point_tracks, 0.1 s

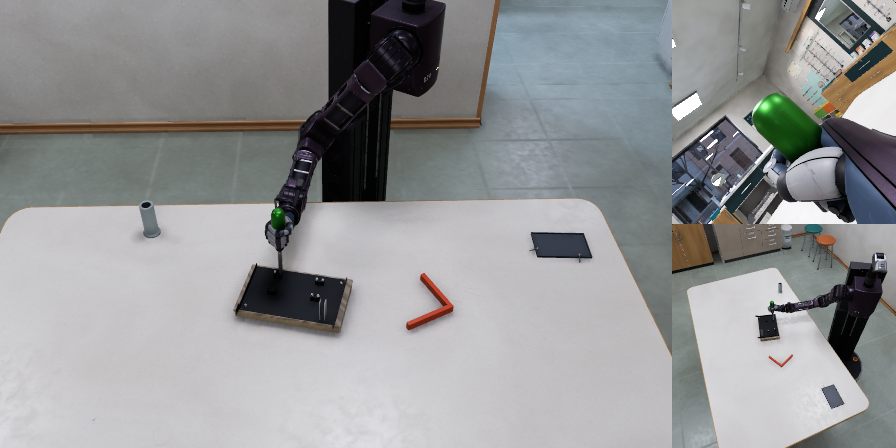R -109 39 1661, 49 51 -71, -87 20 -45, 0, tips 30 54 86, 17 31 58, 5 30 58, -8 26 54, -18 25 52. Base. Camera 1328, 1 -75 -66
0: (267.3, 214.1, 1.746)
1: (292.6, 238.8, 1.666)
2: (284.9, 240.6, 1.657)
3: (0.030, 0.054, 0.086)
4: (0.017, 0.031, 0.058)
5: (0.005, 0.030, 0.058)
6: (-0.008, 0.026, 0.054)
7: (-0.018, 0.025, 0.052)
base: (0.000, 0.000, 0.000)

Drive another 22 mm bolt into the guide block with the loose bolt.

0: (267.6, 215.4, 1.748)
1: (292.8, 239.9, 1.667)
2: (285.2, 241.7, 1.658)
3: (0.029, 0.055, 0.085)
4: (0.018, 0.039, 0.046)
5: (0.004, 0.040, 0.050)
6: (-0.009, 0.037, 0.046)
7: (-0.018, 0.033, 0.040)
